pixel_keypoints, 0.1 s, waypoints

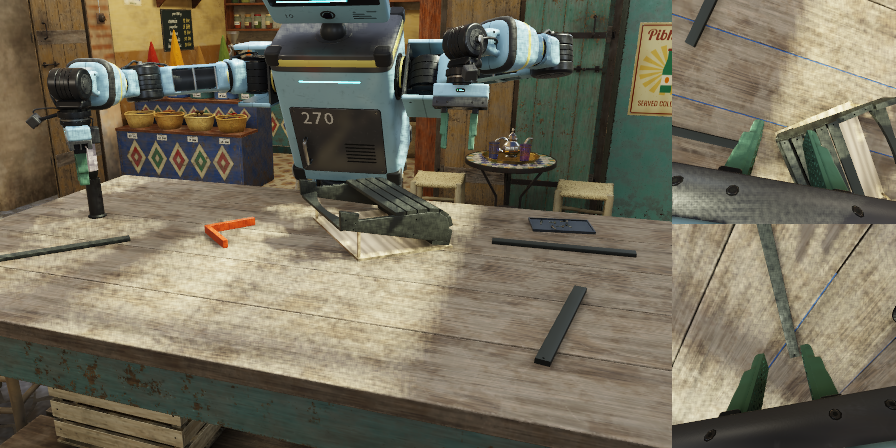R -575 -106 1378, 0 95 32, -45 -28 85, 37. L 254 -168 1266, -6 100 7, -96 -8 25, 44. Base. Camera 498, -1 -95 -32

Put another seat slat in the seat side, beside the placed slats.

R254402526262481526259472525 L624292500604378500635380500 B500500500
